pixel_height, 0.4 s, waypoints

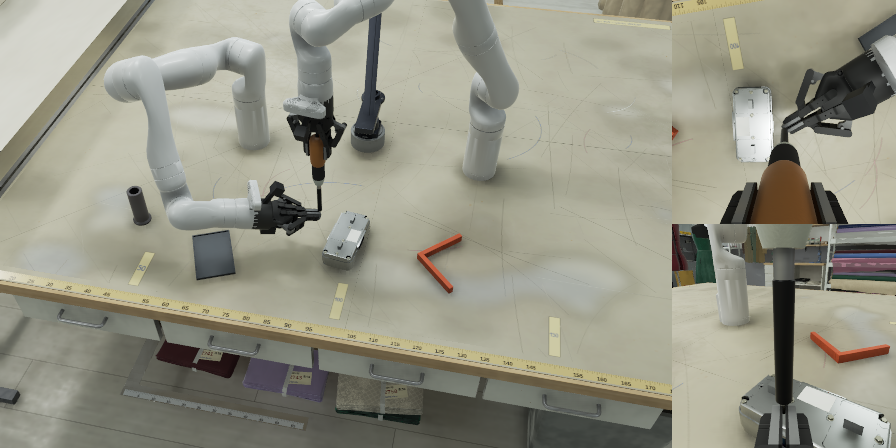R -75 1224 1208, 94 25 21, 22 0 -98, 2. L -51 1015 1214, 0 100 -2, -93 1 36, 36. Camera 1328, -1 72 69, 100 1 0

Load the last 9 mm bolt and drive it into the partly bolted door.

R309213105500500500498 L317147312500489500465
